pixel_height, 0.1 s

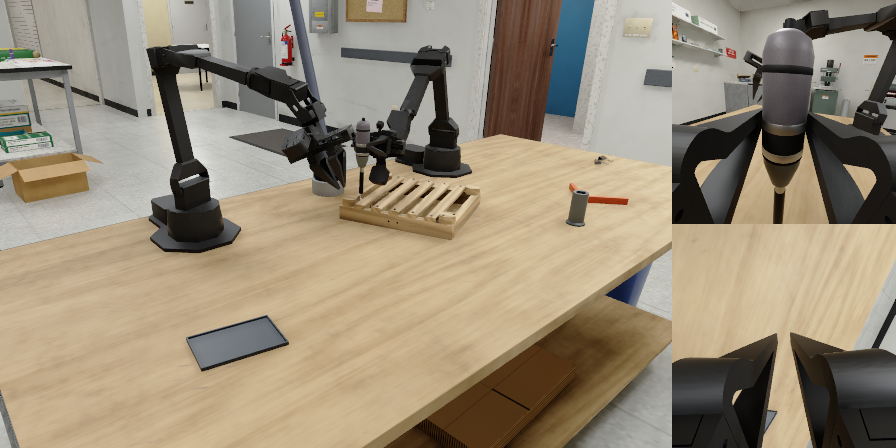R 7 326 1031, 42 90 -8, 83 -42 -35, 12. L 67 306 1285, -50 -15 -85, -86 0 51, 35. Camera 512, 0 37 93, 100 0 0

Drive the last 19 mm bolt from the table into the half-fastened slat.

R326181195488499504500 L361146203500500500490
